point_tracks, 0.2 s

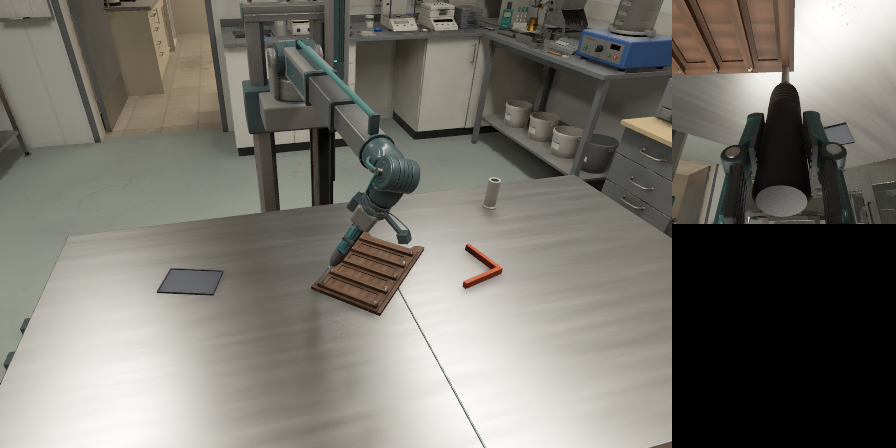R 28 41 1025, -40 61 69, -49 49 -72, 31. Base. Camera 773, 0 -84 -55
0: (370.7, 208.3, 0.943)
1: (352.2, 235.2, 1.044)
2: (341.8, 246.6, 1.007)
base: (0.000, 0.000, 0.000)

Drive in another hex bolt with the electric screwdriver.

0: (371.6, 205.4, 0.938)
1: (350.2, 236.6, 1.027)
2: (346.1, 241.0, 1.013)
